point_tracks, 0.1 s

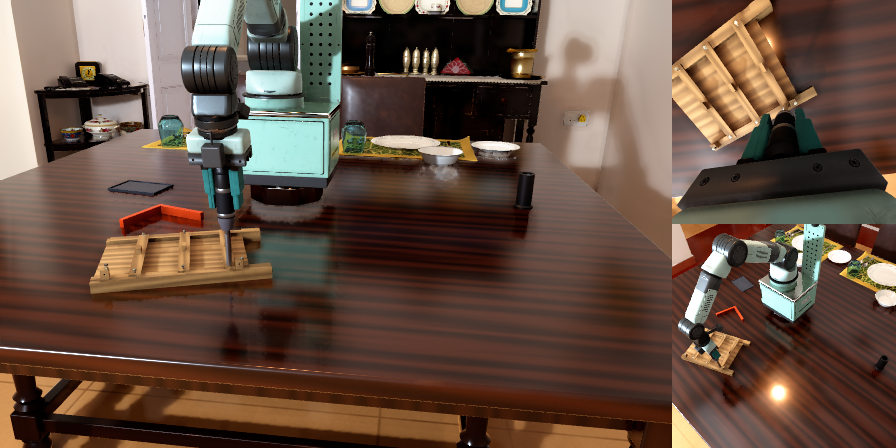R -190 -42 970, 1 87 49, 99 4 -11, 32. Camera 429, 1 -94 -33
0: (217.2, 132.5, 0.912)
1: (210.6, 198.0, 0.973)
2: (239.9, 199.2, 0.967)

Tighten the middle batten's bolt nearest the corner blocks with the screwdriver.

0: (217.1, 132.7, 0.912)
1: (220.3, 198.1, 0.973)
2: (231.6, 198.5, 0.971)
